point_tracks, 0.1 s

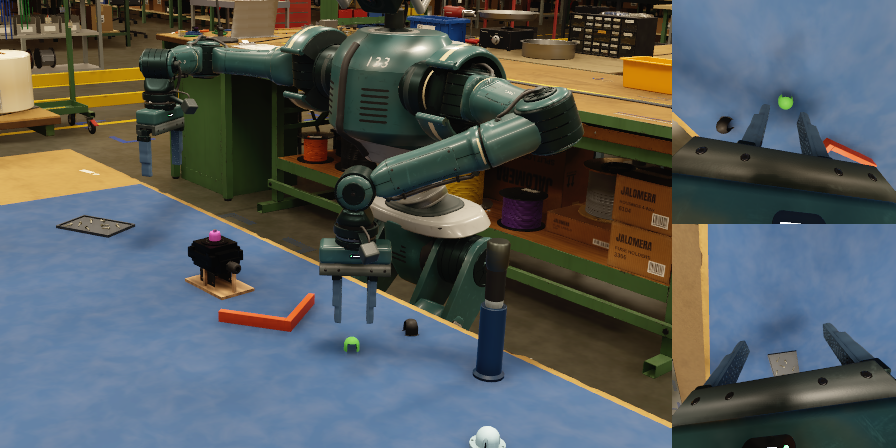R -363 -124 1852, -2 95 30, -37 27 -89, 104. L 29 144 1415, -2 95 30, -100 -2 1, 40. Base. Camera 1377, 2 -95 -30
0: (159.1, 106.6, 1.816)
1: (177.1, 157.5, 1.907)
2: (144.7, 170.0, 1.797)
10: (354.7, 242.1, 1.380)
11: (334.3, 312.8, 1.416)
12: (371.5, 313.7, 1.415)
base: (0.000, 0.000, 0.000)

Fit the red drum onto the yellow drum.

10: (354.6, 243.9, 1.381)
11: (334.2, 314.6, 1.416)
12: (371.5, 315.4, 1.416)
